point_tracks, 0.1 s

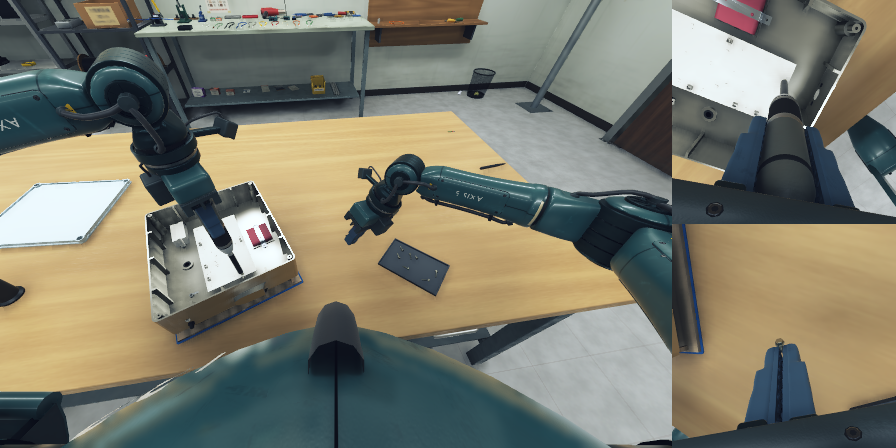R 37 35 581, -42 60 68, 73 -22 65, 2. L -209 -2 406, 1 66 75, 65 57 -51, 29. Base. Head 0 48. Camera 515, 0 -67 -74
0: (377.7, 205.0, 0.499)
1: (347.4, 238.7, 0.574)
2: (353.6, 236.4, 0.588)
10: (174.4, 160.8, 0.316)
11: (216.3, 230.6, 0.393)
12: (205.0, 214.0, 0.419)
base: (0.000, 0.000, 0.000)
head: (0.000, 0.839)

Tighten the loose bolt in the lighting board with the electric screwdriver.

0: (368.9, 202.4, 0.507)
1: (338.3, 236.2, 0.577)
2: (341.7, 231.8, 0.592)
10: (173.8, 160.4, 0.315)
11: (214.3, 228.0, 0.396)
12: (206.1, 216.0, 0.414)
